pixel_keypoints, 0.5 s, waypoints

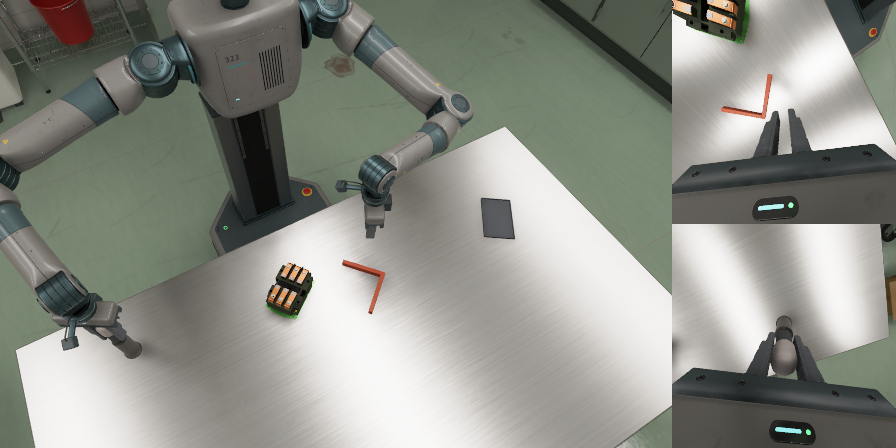R -557 275 1181, 0 52 86, -100 -2 1, 34. L 96 18 1327, 0 52 85, -1 -85 52, 17. Base. Camera 1293, 0 -52 -85

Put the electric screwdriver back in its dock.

R257638501286663501269662501 B500500500
